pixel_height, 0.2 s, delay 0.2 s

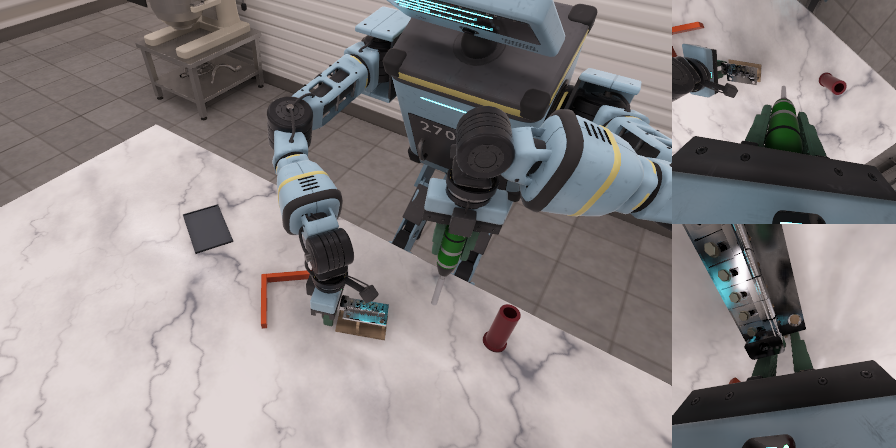R -5 784 501, 1 100 0, -26 0 -97, 19. L 192 520 459, 0 100 1, 96 0 -27, 35. Base. Camera 798, 1 71 70, 100 -1 0

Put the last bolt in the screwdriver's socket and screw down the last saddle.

R329315012500500500500 L450247279500500500465
